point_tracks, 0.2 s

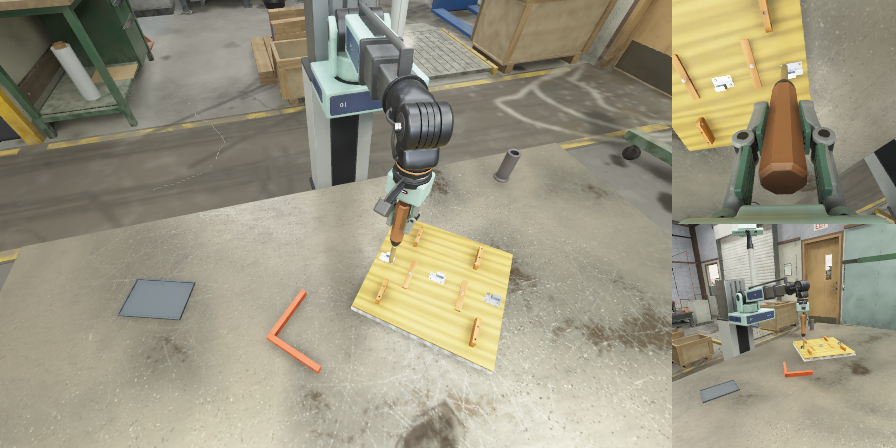R 136 -5 642, 1 65 76, -81 -44 38, 27. Base. Camera 670, -1 -64 -77
0: (409.5, 177.8, 0.550)
1: (409.4, 225.8, 0.633)
2: (389.5, 216.1, 0.651)
base: (0.000, 0.000, 0.000)

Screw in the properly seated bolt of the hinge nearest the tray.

0: (409.0, 179.6, 0.553)
1: (405.2, 225.3, 0.639)
2: (392.8, 219.3, 0.650)
